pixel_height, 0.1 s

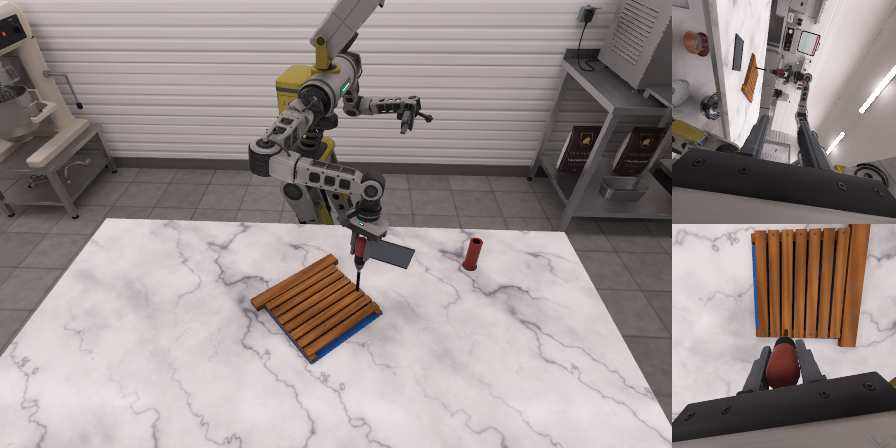R 57 794 795, -13 98 -16, -78 0 62, 32. L 259 749 1458, -32 -1 -95, 0 -100 1, 40. Base. Camera 987, -1 65 76, 100 1 0

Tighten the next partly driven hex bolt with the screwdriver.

R359251196502500499468 L403125238
